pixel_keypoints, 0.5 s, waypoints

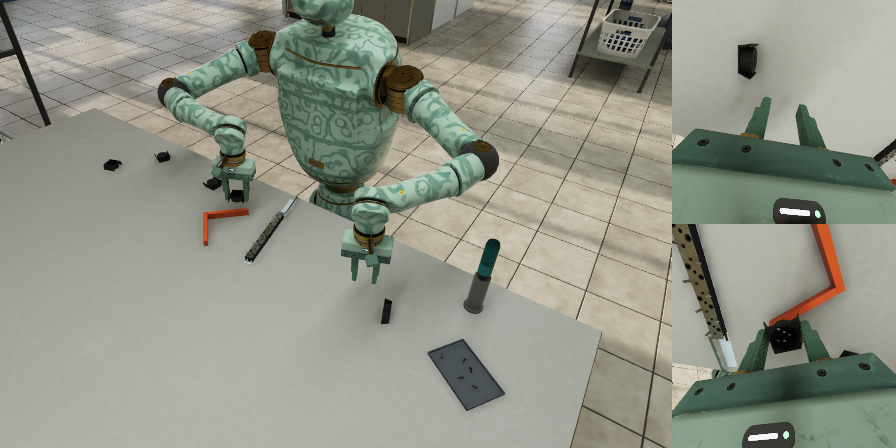R -290 -83 1340, -6 76 64, -99 -10 3, 45. L 68 124 1084, -3 77 63, -98 -16 14, 36. Base. Camera 866, 3 -77 -63

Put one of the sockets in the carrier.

R434415488445470486427463492 L557553473540605475564611475
